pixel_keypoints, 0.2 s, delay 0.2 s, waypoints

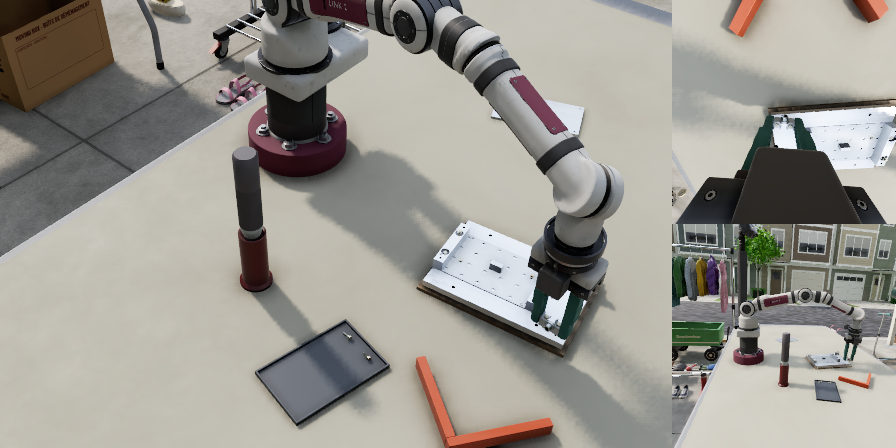R 280 126 986, 5 67 74, -73 -48 48, 29. Camera 821, 1 -72 -69

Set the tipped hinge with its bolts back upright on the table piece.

R740556517736650521708631512
